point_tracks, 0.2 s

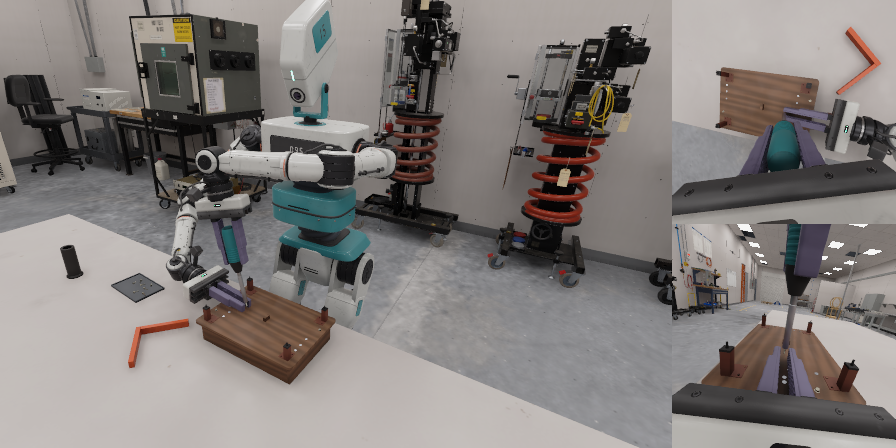R -253 219 996, 85 34 -40, -50 33 -80, 14. L -262 91 950, 14 95 29, -96 6 27, 37. Base. Camera 687, 4 -92 -40
0: (211.2, 285.4, 1.044)
1: (247.0, 300.1, 1.009)
2: (238.3, 306.3, 0.982)
10: (224.4, 214.0, 0.915)
11: (225.2, 258.2, 0.958)
12: (244.5, 257.5, 0.943)
base: (0.000, 0.000, 0.000)

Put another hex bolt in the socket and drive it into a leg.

0: (211.2, 287.3, 1.048)
1: (246.8, 303.1, 1.016)
2: (238.1, 309.4, 0.989)
10: (224.0, 211.1, 0.911)
11: (230.8, 255.2, 0.950)
12: (237.6, 255.1, 0.944)
